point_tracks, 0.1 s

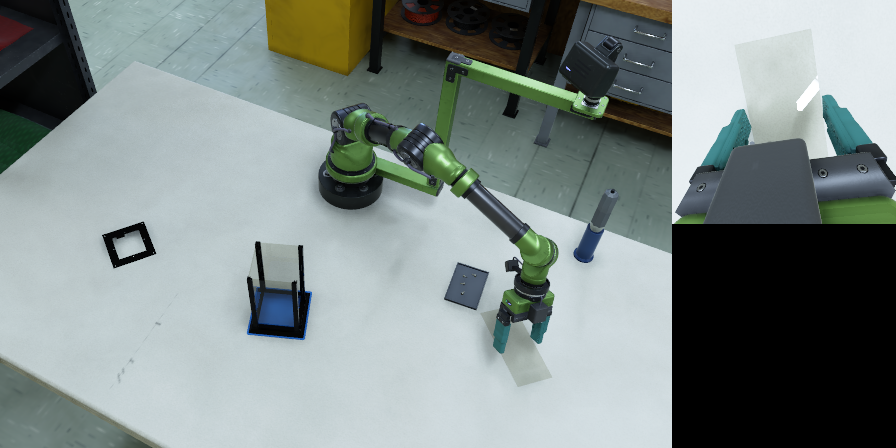R 383 244 1449, -6 87 49, -92 14 -37, 85. Camera 1326, 1 -65 -76
0: (528.5, 292.3, 1.391)
1: (537.6, 334.2, 1.469)
2: (496.4, 344.6, 1.430)

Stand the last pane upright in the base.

0: (513.6, 285.6, 1.377)
1: (512.2, 325.4, 1.464)
2: (479.2, 336.1, 1.415)
